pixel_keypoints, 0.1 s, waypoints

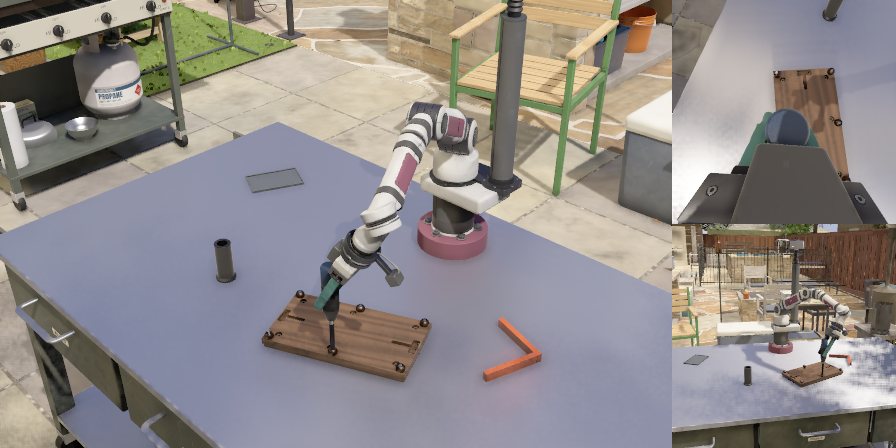R -18 140 1594, -39 61 69, 53 -46 71, 34. Camera 1114, -3 -85 -52

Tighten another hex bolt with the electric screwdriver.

R514553500486611508492603493
